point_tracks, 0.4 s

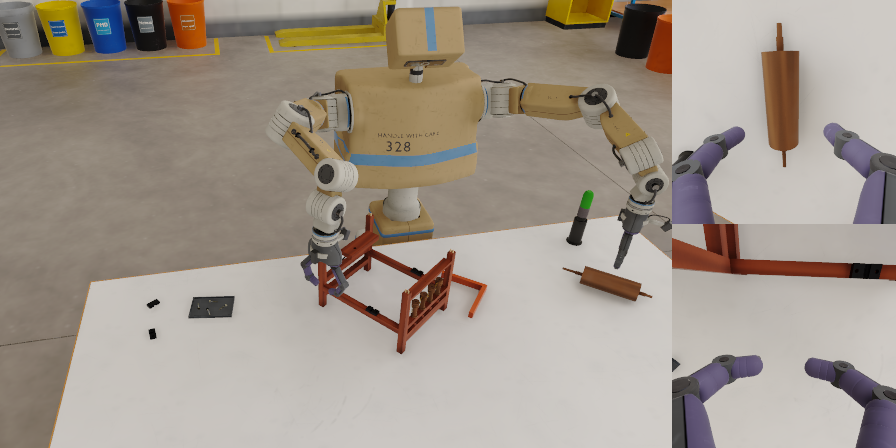R -30 158 1286, -3 83 55, 76 38 -53, 35, tips 0 -26 130, 0 25 131. L 766 83 1442, -1 82 57, -52 48 -71, 74, tips 0 46 146, 0 -45 147. Base. Camera 1006, 1 -83 -56
0: (323.8, 248.4, 1.219)
1: (314.3, 283.6, 1.300)
2: (331.3, 293.7, 1.272)
3: (0.000, -0.026, 0.130)
4: (0.000, 0.025, 0.131)
10: (633.8, 216.7, 1.374)
11: (616.7, 263.0, 1.408)
12: (621.6, 244.8, 1.475)
13: (0.000, 0.046, 0.146)
14: (0.000, -0.045, 0.147)
base: (0.000, 0.000, 0.000)

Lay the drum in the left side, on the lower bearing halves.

0: (323.6, 248.5, 1.219)
1: (314.1, 283.6, 1.300)
2: (331.1, 293.8, 1.271)
3: (0.000, -0.027, 0.130)
10: (633.5, 221.1, 1.381)
11: (616.5, 267.1, 1.414)
12: (621.9, 249.1, 1.481)
14: (0.000, -0.046, 0.147)
